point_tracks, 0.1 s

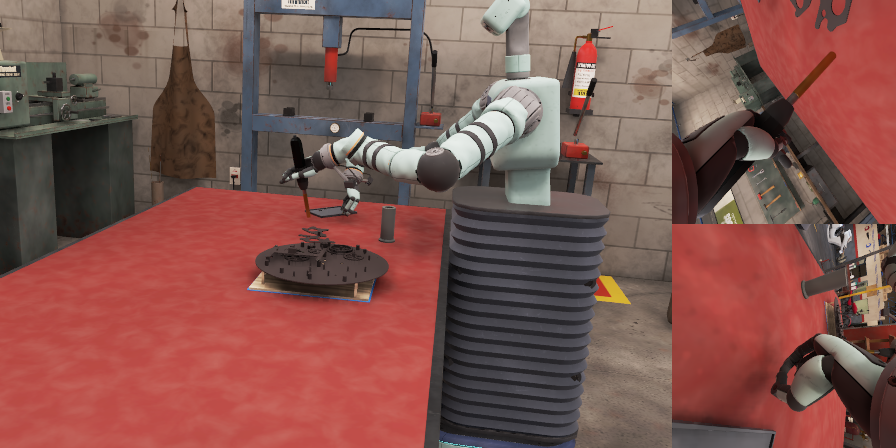R 23 -28 2061, -47 86 19, 24 33 -91, 0, tips 15 35 89, 16 46 91, 5 38 53. L -129 -113 1650, -85 45 -26, 36 14 -92, 0, tips 15 -58 96, 18 -62 105, 4 -31 101. Base. Camera 501, 5 -97 -25
0: (360.1, 181.3, 2.039)
1: (341.3, 213.2, 2.070)
2: (342.9, 215.3, 2.052)
3: (0.015, 0.035, 0.089)
4: (0.016, 0.046, 0.091)
5: (0.005, 0.038, 0.053)
10: (324.9, 158.6, 1.681)
11: (285.7, 179.1, 1.641)
12: (283.5, 178.4, 1.659)
13: (0.015, -0.058, 0.096)
14: (0.018, -0.062, 0.105)
15: (0.004, -0.031, 0.101)
base: (0.000, 0.000, 0.000)

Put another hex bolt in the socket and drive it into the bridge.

0: (367.2, 184.8, 2.024)
1: (344.8, 215.4, 2.046)
2: (347.0, 217.5, 2.029)
3: (0.016, 0.039, 0.087)
4: (0.017, 0.042, 0.089)
10: (329.5, 155.5, 1.714)
11: (291.1, 177.8, 1.686)
12: (289.4, 176.8, 1.705)
13: (0.019, -0.079, 0.079)
14: (0.017, -0.054, 0.104)
15: (0.005, -0.026, 0.098)
